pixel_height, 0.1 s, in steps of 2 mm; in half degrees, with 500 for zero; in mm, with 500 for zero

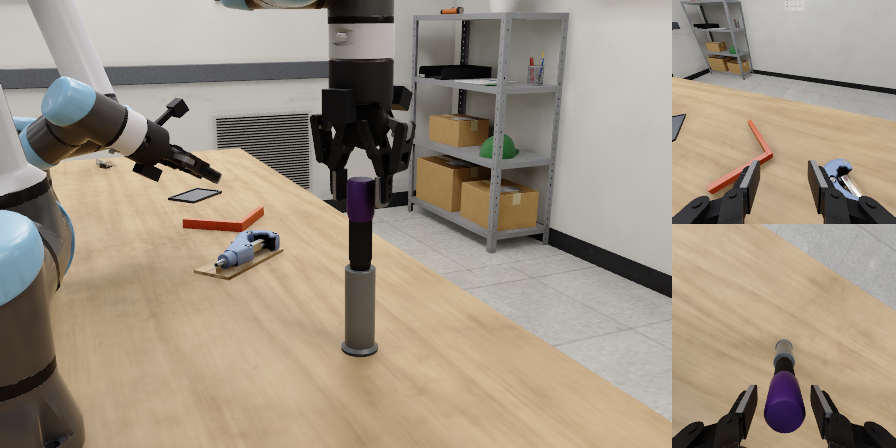R 29 186 782, 0 100 0, 79 0 -61, 55. L -249 258 1202, 62 53 57, 68 0 -74, 50. Camera 1163, 0 29 96, 100 0 0

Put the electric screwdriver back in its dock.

R359160504500500500500 L201171452
